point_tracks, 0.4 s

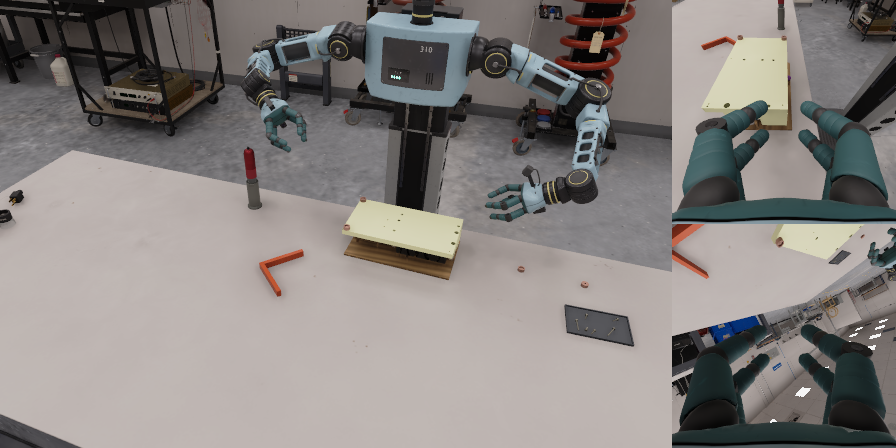R -116 -228 1350, 51 78 -36, 84 -55 -1, 35, tips 18 -26 131, 19 25 131, -19 25 131, -19 -25 131. L 432 -51 1365, -82 19 53, 35 -56 75, 33, tips 18 25 131, 19 -25 131, -19 -25 131, -19 25 131. Base. Camera 929, 0 -81 -59
0: (271.6, 107.7, 1.392)
1: (283.8, 144.3, 1.350)
2: (300.7, 133.2, 1.349)
3: (0.018, -0.026, 0.131)
4: (0.019, 0.025, 0.131)
5: (-0.019, 0.025, 0.131)
6: (-0.019, -0.025, 0.131)
10: (538.6, 194.5, 1.301)
11: (494.1, 199.3, 1.385)
12: (491.8, 209.6, 1.345)
13: (0.018, 0.025, 0.131)
14: (0.019, -0.025, 0.131)
15: (-0.019, -0.025, 0.131)
16: (-0.019, 0.025, 0.131)
base: (0.000, 0.000, 0.000)

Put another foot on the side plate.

0: (271.3, 107.8, 1.393)
1: (283.6, 144.3, 1.350)
2: (300.3, 133.2, 1.350)
3: (0.018, -0.025, 0.131)
10: (538.3, 194.3, 1.301)
11: (493.8, 199.1, 1.385)
12: (491.5, 209.4, 1.345)
base: (0.000, 0.026, 0.000)
